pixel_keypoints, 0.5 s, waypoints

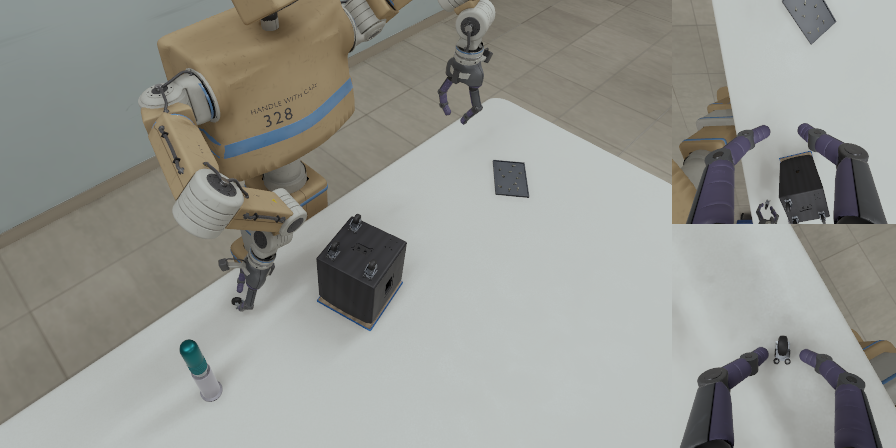R -229 177 1179, -40 66 64, -21 -74 63, 36, tips 0 -26 146, 0 26 146. L 290 -265 1175, 2 65 76, 68 54 -49, 31, tips 0 24 146, 0 -24 146. Base. Camera 1038, -2 -65 -76

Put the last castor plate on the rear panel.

R418568508404629505402596509t500500500i500500500 L627268499628342498609326501t500500500i500500500 B500501500
